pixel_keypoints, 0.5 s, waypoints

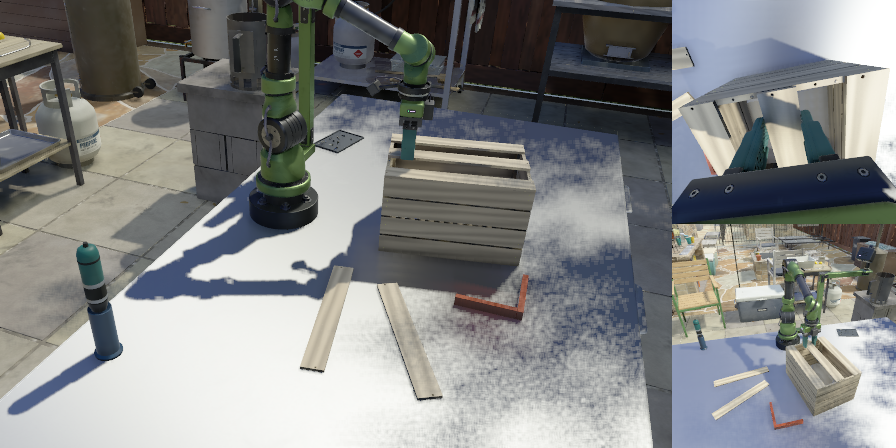R 162 -167 1342, -3 86 51, 16 -50 85, 42. Camera 745, 3 -86 -51

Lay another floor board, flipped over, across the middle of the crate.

R576314501570398505571384498
